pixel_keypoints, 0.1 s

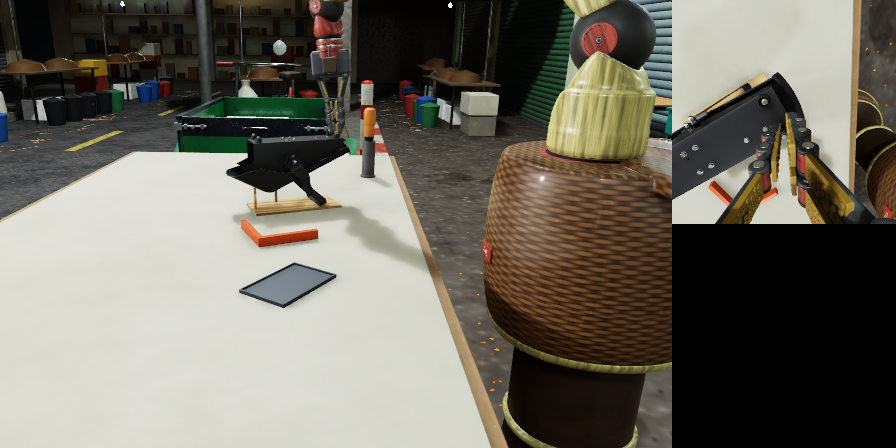R 0 -243 1365, 8 96 28, 99 -5 -11, 6. Base. Camera 400, 1 -95 -31

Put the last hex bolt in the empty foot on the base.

R496279499496354499503353500 B500500500
